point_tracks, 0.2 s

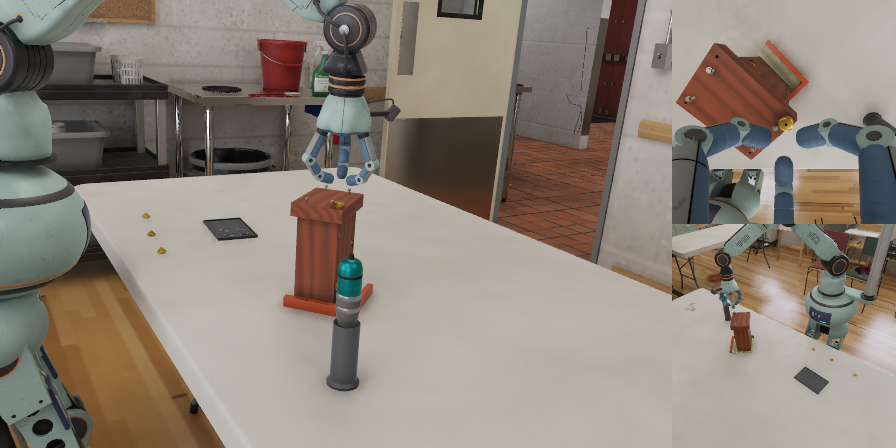R 8 -71 1092, -6 93 37, -9 37 -93, 26, tips 0 -21 132, 18 11 132, -18 10 132. Base. Camera 494, 6 -95 -29
0: (344.2, 110.7, 1.048)
1: (340.6, 176.9, 1.113)
2: (338.3, 185.2, 1.071)
3: (0.000, -0.021, 0.132)
4: (0.018, 0.011, 0.132)
5: (-0.018, 0.010, 0.132)
base: (0.000, 0.000, 0.000)

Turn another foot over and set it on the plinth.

0: (344.1, 110.9, 1.047)
1: (340.6, 177.1, 1.113)
2: (338.2, 185.4, 1.070)
5: (-0.018, 0.011, 0.132)
base: (-0.005, -0.009, 0.000)
